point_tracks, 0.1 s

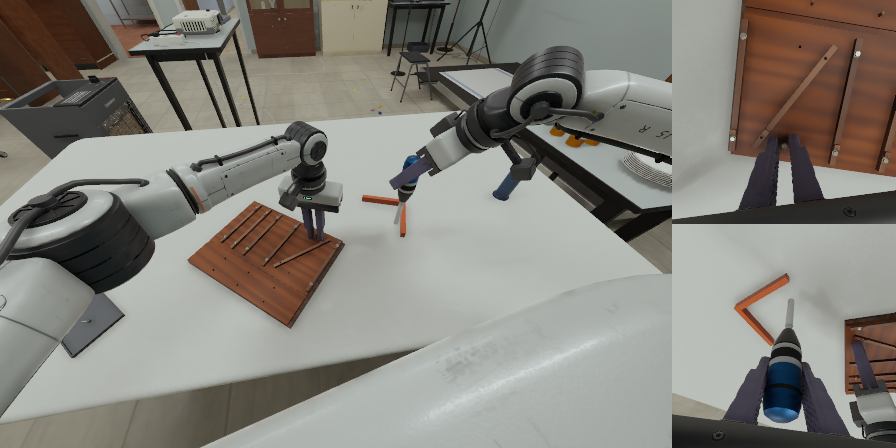R 148 -100 492, -34 21 91, -78 48 -40, 37. L -53 27 588, 0 64 76, -98 -16 14, 14. Base. Head -20 50. Camera 499, 0 -64 -77
0: (445.9, 149.3, 0.382)
1: (410.7, 172.3, 0.504)
2: (393.7, 182.8, 0.480)
10: (311.1, 200.1, 0.496)
11: (308.6, 232.1, 0.590)
12: (321.1, 234.3, 0.585)
base: (0.000, 0.000, 0.000)
head: (-0.348, 0.874)

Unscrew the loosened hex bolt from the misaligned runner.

0: (446.2, 148.8, 0.381)
1: (409.4, 172.8, 0.501)
2: (395.3, 181.5, 0.481)
10: (311.2, 200.2, 0.496)
11: (310.1, 229.9, 0.595)
12: (319.7, 236.5, 0.581)
